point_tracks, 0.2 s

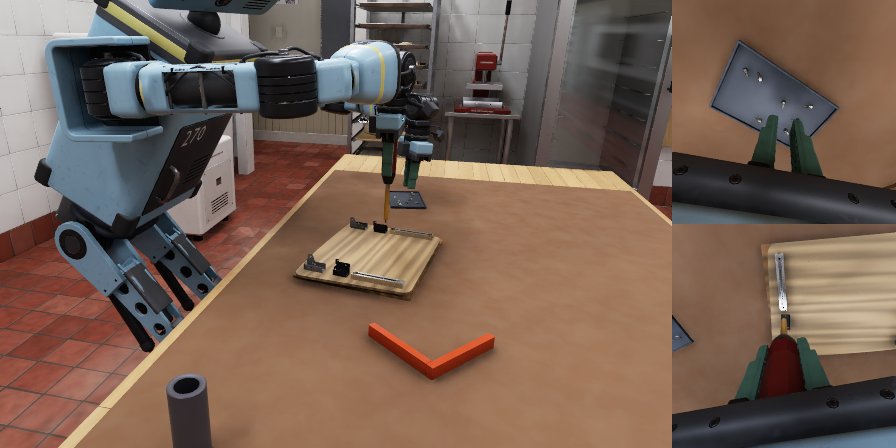R 114 -121 1091, -2 94 34, -23 33 -91, 30. L 203 -112 1386, -10 94 31, 33 33 -89, 16. Base. Camera 426, 2 -94 -35
0: (390.6, 111.4, 1.050)
1: (389.1, 164.8, 1.115)
2: (385.9, 170.1, 1.068)
10: (415.0, 139.1, 1.349)
11: (411.5, 184.0, 1.371)
12: (405.6, 180.7, 1.402)
base: (0.000, 0.000, 0.000)

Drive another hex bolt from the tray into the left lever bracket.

0: (390.6, 110.8, 1.050)
1: (388.1, 165.8, 1.100)
2: (386.8, 167.9, 1.082)
10: (415.0, 143.1, 1.353)
11: (411.5, 187.9, 1.375)
12: (405.6, 184.5, 1.406)
